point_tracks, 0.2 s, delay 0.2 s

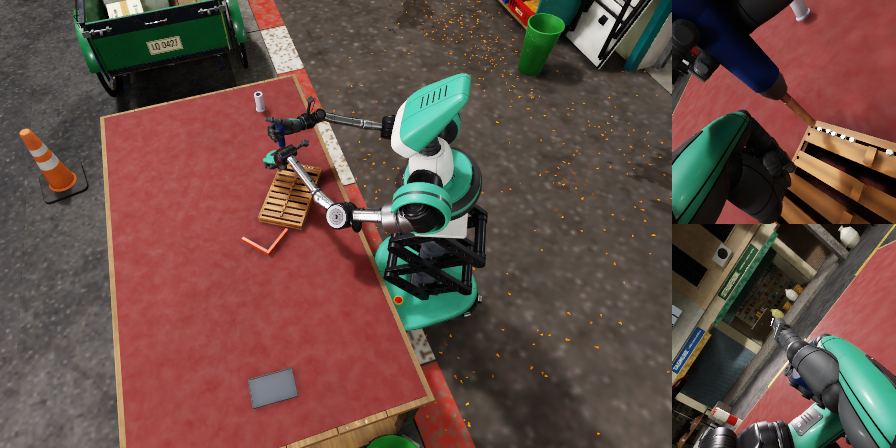R -238 -335 1854, -34 75 -56, -94 -27 20, 0, tips 65 95 80, 22 50 84, 5 45 82, -12 42 76, -30 52 79. L -238 -229 1998, 2 56 83, 64 63 -44, 0, tips 21 -44 81, 17 -48 125, 7 -43 74, -10 -40 66, -22 -39 59. Base. Camera 1579, -2 -56 -83
0: (286.2, 118.2, 1.922)
1: (276.5, 138.1, 1.852)
2: (271.8, 136.9, 1.856)
3: (0.065, 0.095, 0.080)
4: (0.022, 0.050, 0.084)
5: (0.005, 0.045, 0.082)
6: (-0.012, 0.042, 0.076)
7: (-0.030, 0.052, 0.079)
10: (275.0, 149.1, 1.899)
11: (280.0, 170.1, 1.994)
12: (277.2, 167.3, 2.003)
13: (0.021, -0.044, 0.081)
14: (0.017, -0.048, 0.125)
15: (0.007, -0.043, 0.074)
16: (-0.010, -0.040, 0.066)
17: (-0.022, -0.039, 0.059)
base: (0.000, 0.000, 0.000)

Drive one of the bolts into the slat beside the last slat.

0: (286.5, 121.1, 1.938)
1: (276.8, 141.1, 1.869)
2: (272.2, 139.9, 1.873)
3: (0.065, 0.096, 0.080)
4: (0.022, 0.050, 0.080)
5: (0.005, 0.045, 0.077)
6: (-0.012, 0.043, 0.073)
10: (275.1, 149.1, 1.899)
11: (280.0, 170.1, 1.994)
12: (277.2, 167.3, 2.003)
13: (0.021, -0.044, 0.080)
14: (0.017, -0.049, 0.125)
17: (-0.022, -0.039, 0.060)
